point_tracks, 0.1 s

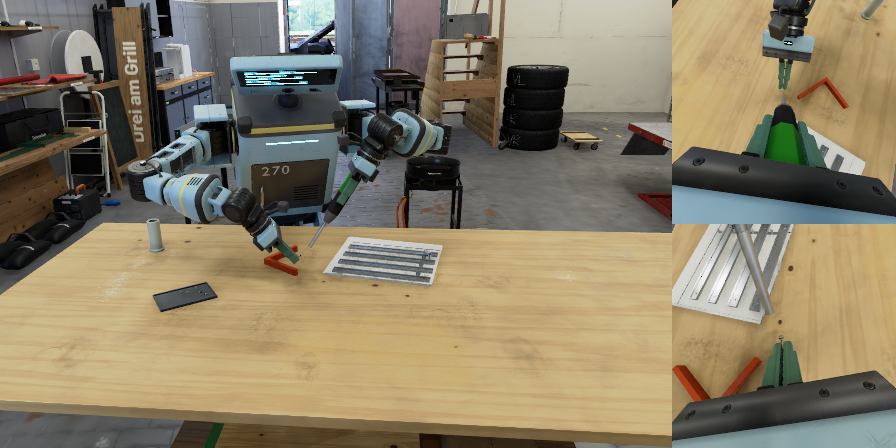R -114 91 1468, 64 67 36, 16 35 -92, 2. L 15 -70 1434, -54 82 22, -7 -30 95, 33. Base. Camera 681, -2 -94 -35
0: (262.1, 227.0, 1.424)
1: (292.4, 255.2, 1.478)
2: (293.1, 258.4, 1.458)
10: (365.4, 158.1, 1.408)
11: (339.8, 193.9, 1.459)
12: (341.3, 198.9, 1.409)
base: (0.000, 0.000, 0.000)

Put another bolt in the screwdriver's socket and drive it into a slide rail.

0: (262.2, 226.7, 1.424)
1: (292.7, 255.0, 1.477)
2: (293.3, 258.1, 1.458)
10: (361.1, 162.0, 1.408)
11: (335.1, 198.7, 1.442)
12: (335.6, 200.6, 1.423)
